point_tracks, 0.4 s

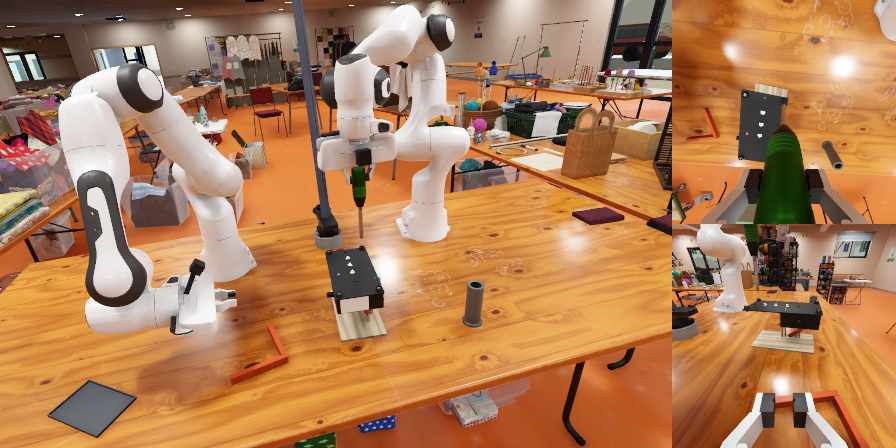R -246 174 870, 95 -7 32, 32 39 -86, 14. L 58 -119 954, 8 90 43, 94 -21 26, 35. Camera 651, -7 -90 -43
0: (174.1, 304.9, 0.832)
1: (229.2, 293.5, 0.885)
2: (230.3, 301.7, 0.855)
10: (355.0, 129.3, 0.903)
11: (367.5, 174.7, 0.962)
12: (347.5, 178.4, 0.947)

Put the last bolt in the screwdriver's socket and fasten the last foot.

0: (174.2, 304.9, 0.833)
1: (229.2, 293.4, 0.885)
2: (230.3, 301.7, 0.856)
10: (354.9, 134.6, 0.909)
11: (365.6, 179.7, 0.966)
12: (349.2, 182.8, 0.954)
